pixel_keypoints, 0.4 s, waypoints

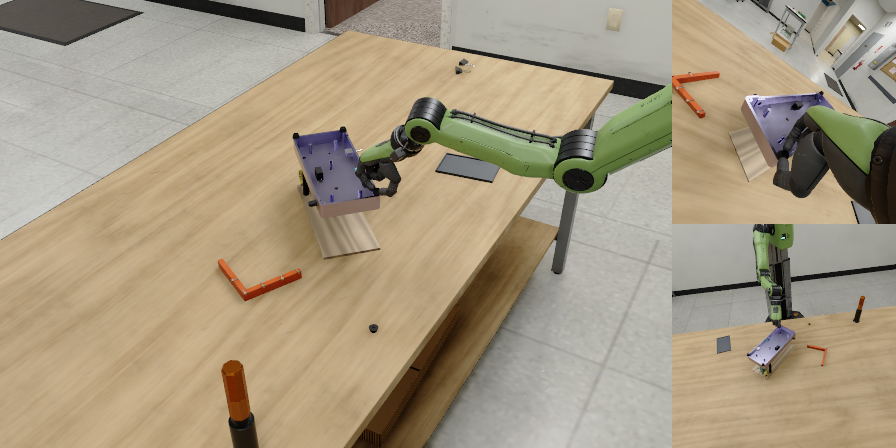R 86 -64 1452, 4 81 58, -74 -37 56, 5, tips 17 32 107, 18 59 108, 7 45 66, -10 41 59. Base. Camera 937, -4 -81 -58

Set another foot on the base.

R540379501544457502537452500t500502499i500497499m500500500r500499500 B500500500
